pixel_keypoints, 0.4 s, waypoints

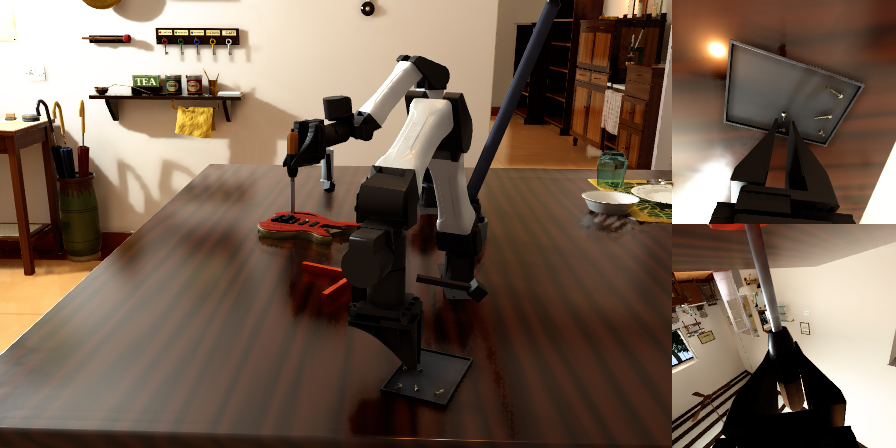R -111 -146 1656, -67 29 -68, 74 20 -65, 27. L 117 202 1004, 2 96 27, -35 26 -90, 17. Camera 1262, 1 -96 -28

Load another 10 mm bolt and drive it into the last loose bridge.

R487394500449408498460412502 L578594502574715501580698501
